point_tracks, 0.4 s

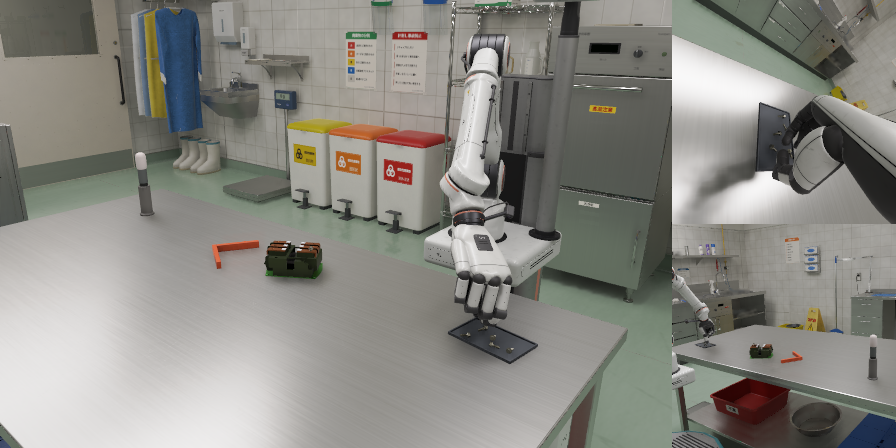R 292 199 1169, -13 95 30, 23 32 -92, 1, tips 24 50 154, 26 83 157, 8 62 106, -14 57 93, -30 56 84. Base. Camera 598, -1 -95 -33
0: (489.2, 265.7, 1.133)
1: (474.7, 317.2, 1.178)
2: (479.3, 322.0, 1.159)
3: (0.024, 0.050, 0.154)
4: (0.026, 0.083, 0.157)
5: (0.008, 0.062, 0.106)
6: (-0.014, 0.057, 0.093)
7: (-0.030, 0.056, 0.084)
base: (0.000, 0.000, 0.000)

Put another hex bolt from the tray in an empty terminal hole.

0: (489.2, 267.8, 1.133)
1: (474.9, 319.3, 1.178)
2: (479.5, 324.1, 1.159)
3: (0.024, 0.051, 0.155)
4: (0.025, 0.083, 0.157)
